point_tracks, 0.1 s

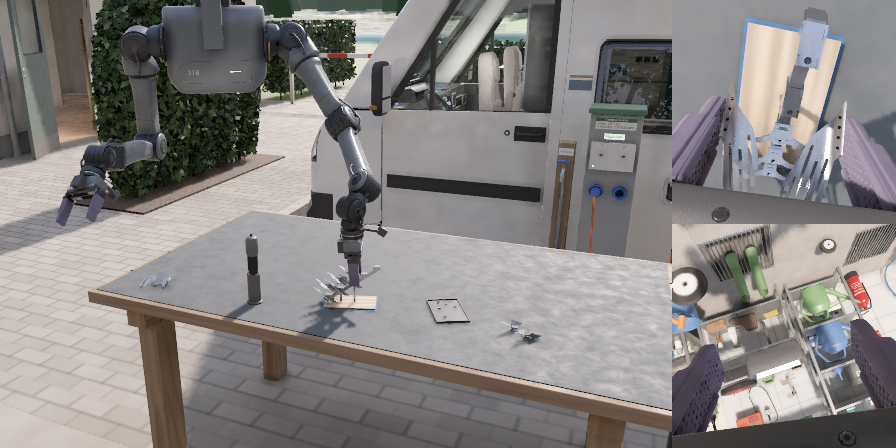R -707 -16 1710, -11 85 -52, 93 -10 -36, 94. L 59 154 1871, 8 95 31, -10 32 -94, 83. Base. Camera 820, -1 -95 -31
0: (89.1, 181.3, 1.772)
1: (59.3, 219.3, 1.731)
2: (91.8, 215.1, 1.690)
10: (351.9, 236.9, 1.834)
11: (353.3, 281.8, 1.822)
12: (355.9, 268.1, 1.920)
base: (0.000, 0.000, 0.000)

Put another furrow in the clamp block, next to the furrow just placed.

0: (88.9, 181.1, 1.773)
1: (59.1, 219.2, 1.731)
2: (91.7, 214.9, 1.690)
10: (351.1, 237.6, 1.834)
11: (352.0, 281.8, 1.828)
12: (354.3, 269.3, 1.916)
